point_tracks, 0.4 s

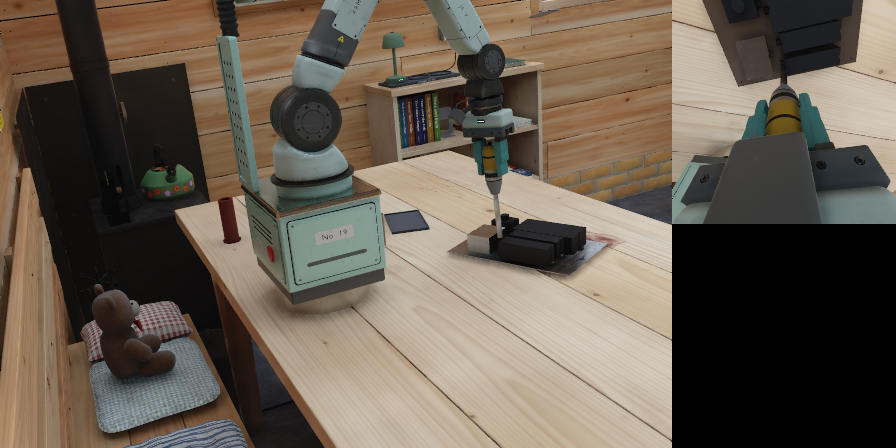R 331 -117 1497, 17 94 28, 73 8 -68, 35. Camera 622, -11 -94 -33
0: (485.6, 111.6, 1.463)
1: (480.3, 167.5, 1.516)
2: (503.4, 168.1, 1.478)

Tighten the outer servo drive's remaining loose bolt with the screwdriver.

0: (515.9, 105.3, 1.412)
1: (513.7, 163.1, 1.457)
2: (522.6, 163.8, 1.444)
